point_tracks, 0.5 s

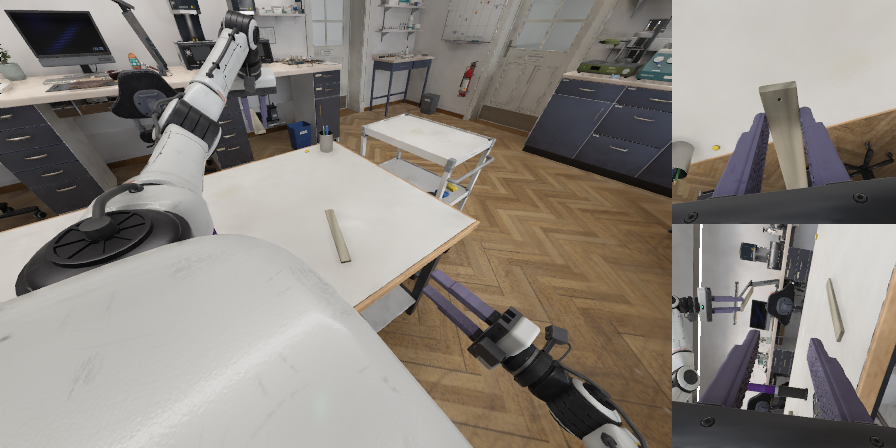R 213 131 488, -57 -55 60, 0 74 67, 50. L -257 -326 734, -17 41 89, -91 27 -30, 33. Base. Head 55 42. Camera 1322, 0 -74 -67
0: (487.0, 329.3, 0.415)
1: (437.7, 273.7, 0.464)
2: (428.2, 291.6, 0.511)
10: (250.7, 88.7, 0.627)
11: (248.4, 124.6, 0.726)
12: (264.7, 122.4, 0.742)
base: (0.000, 0.000, 0.000)
head: (0.961, 0.733)

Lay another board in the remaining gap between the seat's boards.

0: (486.7, 329.3, 0.415)
1: (437.4, 273.7, 0.464)
2: (427.9, 291.6, 0.511)
10: (250.1, 88.5, 0.626)
11: (253.1, 123.7, 0.730)
12: (259.3, 122.9, 0.736)
base: (-0.091, 0.000, 0.004)
